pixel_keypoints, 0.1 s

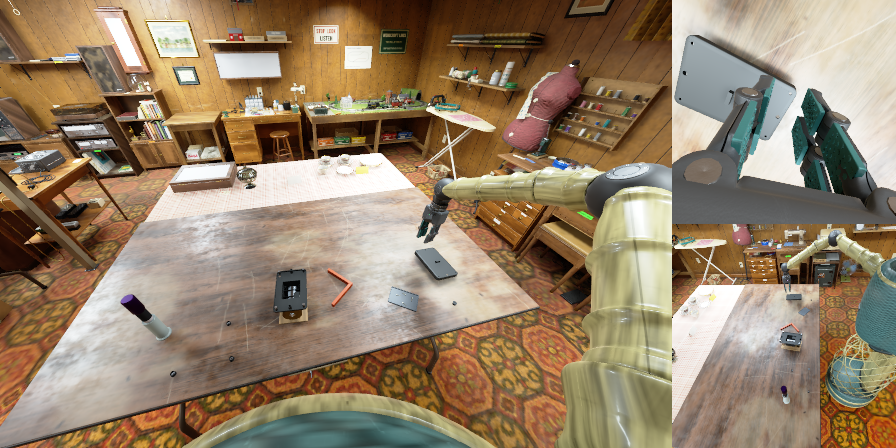R 401 53 1002, -11 81 58, -50 -55 67, 30. Camera 1586, 0 -77 -63

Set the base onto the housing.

R608493506600530507593519509
